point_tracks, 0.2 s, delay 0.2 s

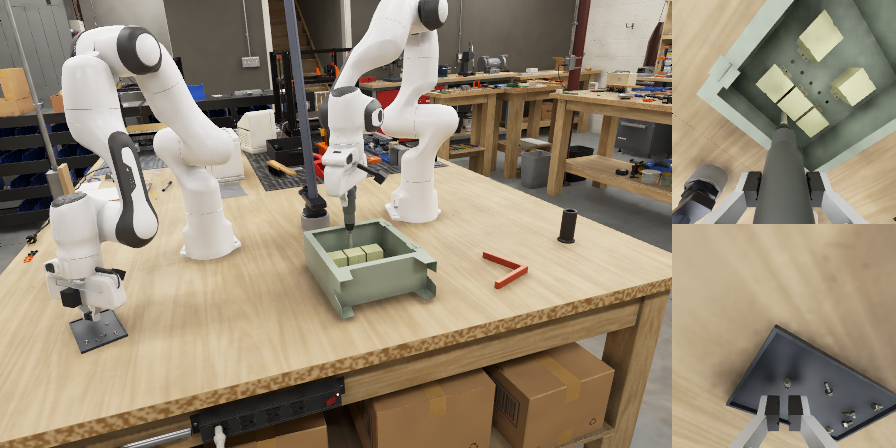R -575 214 1048, 2 96 28, 94 8 -33, 7. L 35 -69 1203, 5 93 37, -42 36 -83, 37. Camera 582, -5 -93 -37
0: (81.3, 266.4, 1.014)
1: (85.9, 313.2, 1.052)
2: (94.7, 314.9, 1.043)
10: (346.0, 153.7, 1.158)
11: (343.5, 200.8, 1.179)
12: (351.9, 194.3, 1.227)

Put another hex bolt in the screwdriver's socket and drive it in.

0: (82.2, 268.7, 1.016)
1: (86.6, 315.4, 1.054)
2: (95.8, 317.2, 1.044)
10: (345.4, 156.0, 1.161)
11: (343.8, 202.4, 1.186)
12: (350.8, 197.0, 1.225)
